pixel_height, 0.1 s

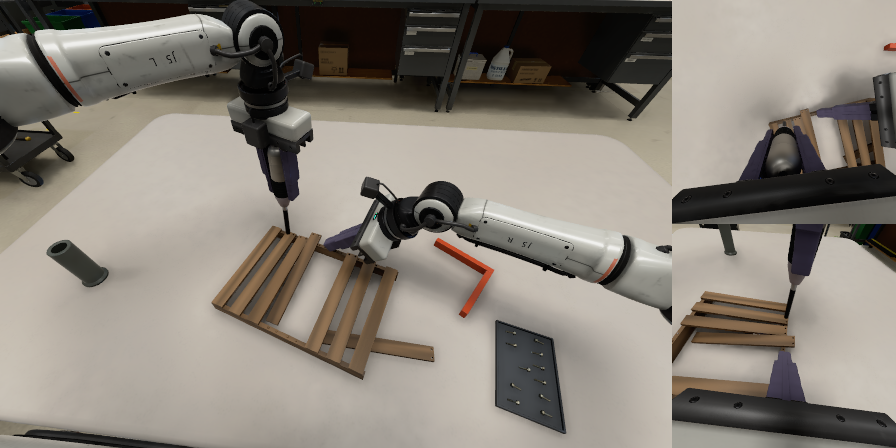R -9 471 366, -63 72 29, 41 -1 91, 0. L -103 352 411, 0 100 5, 87 2 -50, 36. Base. Head 6 48. Camera 513, 0 74 67, 100 0 0

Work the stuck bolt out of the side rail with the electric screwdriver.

R332249024498500497500 L283186165502500506465 B500500500
